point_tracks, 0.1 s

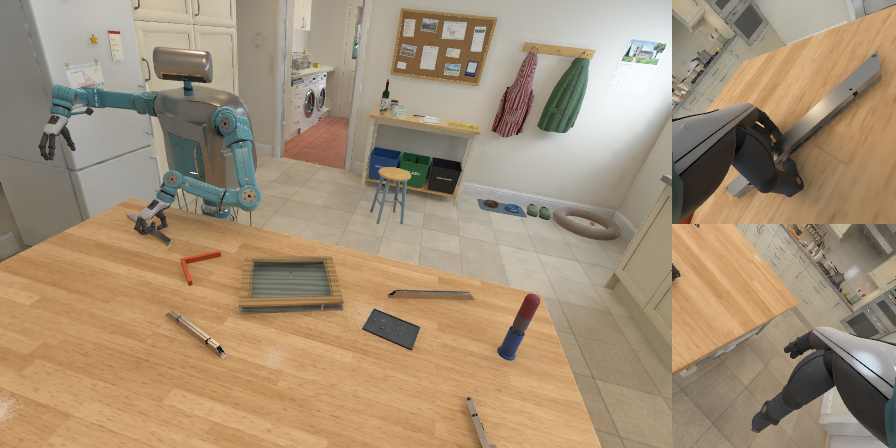R -1066 -278 1346, -11 87 48, -9 47 -88, 96, tips 15 -12 123, 21 106 124, 4 106 125. L -701 34 1329, -10 87 48, 61 -33 72, 21, tips 16 -21 106, 17 -71 108, 6 -44 74. Base. Camera 1501, 10 -87 -48
0: (51.7, 120.1, 1.288)
1: (71.9, 147.2, 1.397)
2: (48.3, 155.9, 1.295)
3: (0.015, -0.012, 0.123)
4: (0.021, 0.106, 0.124)
5: (0.004, 0.106, 0.125)
10: (147.1, 203.7, 1.271)
11: (157.5, 230.0, 1.343)
12: (146.9, 233.7, 1.314)
13: (0.016, -0.021, 0.106)
14: (0.017, -0.071, 0.108)
15: (0.006, -0.044, 0.074)
base: (0.000, 0.000, 0.000)

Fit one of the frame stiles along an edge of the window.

0: (51.7, 120.1, 1.288)
1: (71.9, 147.1, 1.397)
2: (48.4, 155.9, 1.295)
10: (147.1, 203.7, 1.271)
11: (156.9, 230.2, 1.342)
12: (147.4, 233.5, 1.315)
13: (0.017, -0.024, 0.106)
14: (0.018, -0.066, 0.108)
15: (0.007, -0.044, 0.074)
